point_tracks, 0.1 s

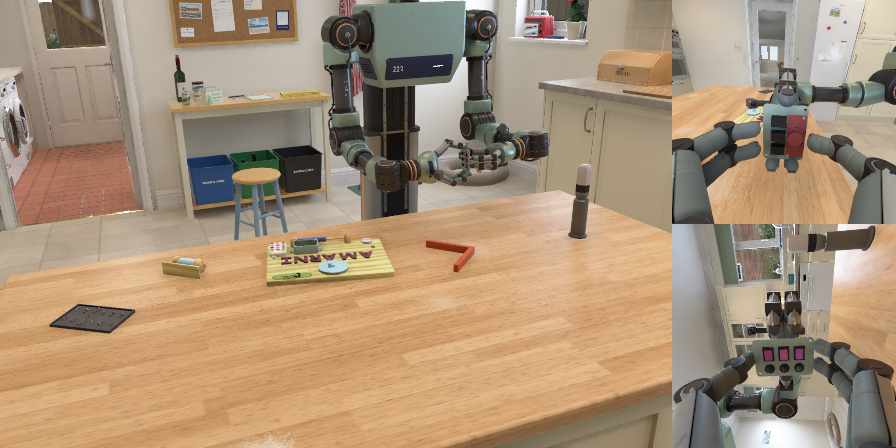R 361 -181 1685, 94 -21 26, 11 93 35, 61, tips 0 -40 146, 12 39 147, -12 39 147. L 369 -181 1688, -94 23 -27, -33 -31 89, 44, tips 0 31 130, 12 -30 131, -12 -30 131. Base. Camera 617, -4 -94 -34
0: (424.3, 166.8, 1.654)
1: (462.1, 145.1, 1.671)
2: (463.1, 172.9, 1.699)
3: (0.000, -0.040, 0.146)
4: (0.012, 0.039, 0.147)
5: (-0.012, 0.039, 0.147)
10: (501.7, 150.9, 1.720)
11: (459.4, 156.7, 1.716)
12: (471.4, 161.6, 1.659)
13: (0.000, 0.031, 0.130)
14: (0.012, -0.030, 0.131)
15: (-0.012, -0.030, 0.131)
base: (0.000, 0.000, 0.000)

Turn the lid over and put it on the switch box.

0: (424.3, 166.9, 1.654)
1: (462.3, 147.7, 1.674)
2: (463.0, 170.5, 1.697)
3: (0.000, -0.037, 0.146)
4: (0.012, 0.036, 0.147)
5: (-0.012, 0.036, 0.147)
10: (507.4, 149.6, 1.726)
11: (465.2, 155.4, 1.722)
12: (477.5, 160.2, 1.664)
15: (-0.012, -0.031, 0.131)
